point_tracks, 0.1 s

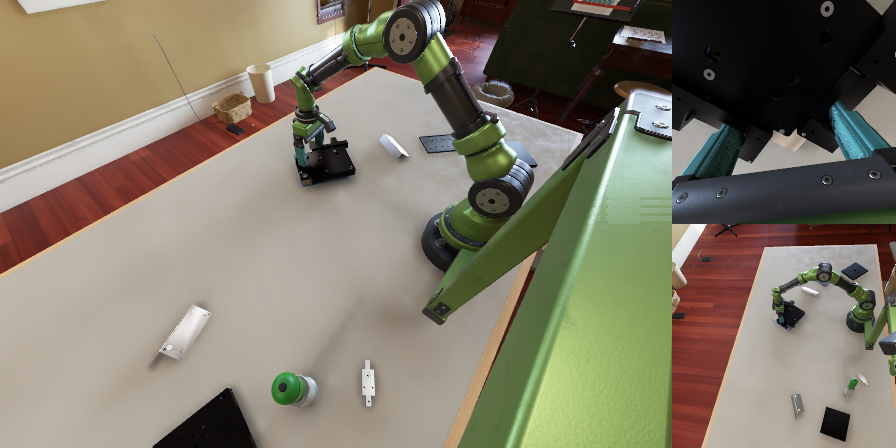R -82 -232 787, 0 59 81, -50 70 -51, 93. Camera 537, 0 -59 -81
0: (306.8, 118.2, 0.690)
1: (319.3, 143.6, 0.816)
2: (300.4, 162.3, 0.758)

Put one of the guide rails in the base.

0: (306.3, 117.8, 0.690)
1: (318.4, 144.1, 0.813)
2: (301.2, 161.1, 0.760)
